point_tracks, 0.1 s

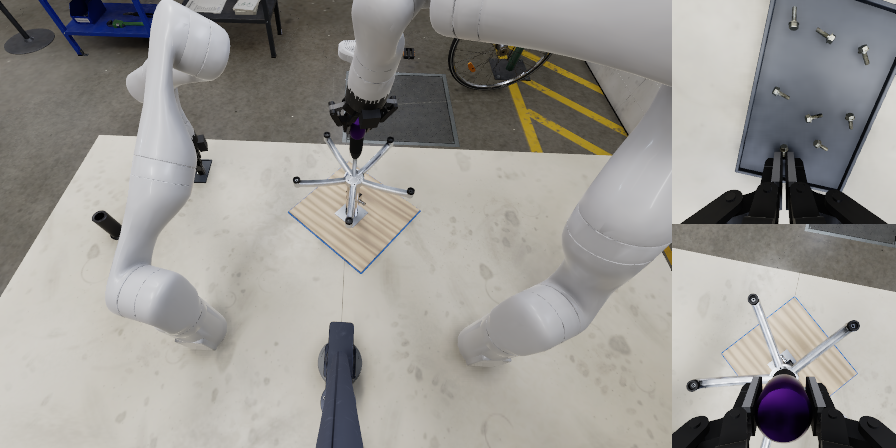R 48 -214 674, -7 19 98, 99 -13 9, 37. L -438 -179 1014, 0 51 86, -25 -84 49, 2. Camera 1570, 0 -51 -86
0: (366.6, 89.5, 0.557)
1: (344.2, 124.6, 0.672)
2: (370.1, 122.0, 0.677)
10: (183.5, 140.0, 0.911)
11: (198.8, 164.7, 1.020)
12: (199.1, 169.9, 1.009)

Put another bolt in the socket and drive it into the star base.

0: (366.9, 89.7, 0.558)
1: (346.9, 124.7, 0.673)
2: (368.3, 122.6, 0.677)
10: (182.9, 138.7, 0.905)
11: (199.1, 164.2, 1.013)
12: (199.0, 168.9, 1.003)
